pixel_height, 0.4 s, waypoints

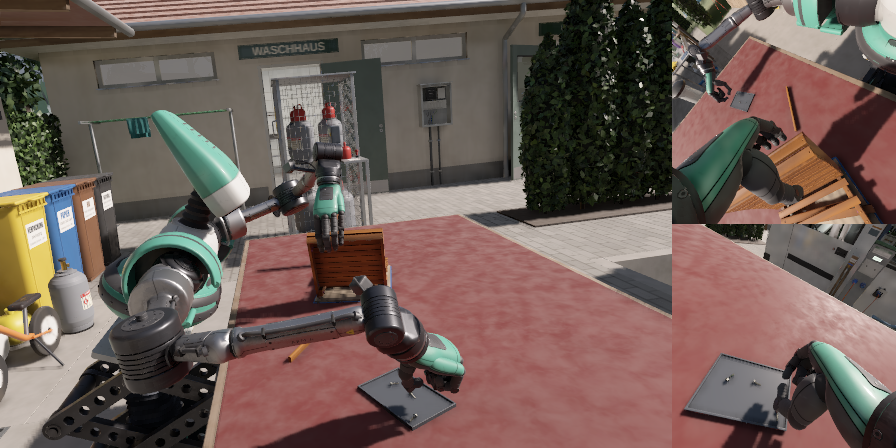R 104 438 669, -12 95 29, 92 0 38, 0, tips 18 36 107, 18 58 108, 6 43 74, -10 40 66, -22 39 59. L -53 298 1132, 2 97 23, 11 -23 97, 72, tips 15 -3 124, 21 -90 125, 4 -90 125, -13 -91 121, -28 -92 108. Base. Camera 481, -2 22 97, 100 9 0

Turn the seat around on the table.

R424386043500500500499t500500500i500500500m500501500r500500499l500500500 L325238182500500500487t500493500i500508500m500508500r500508500l500511501 B500500500
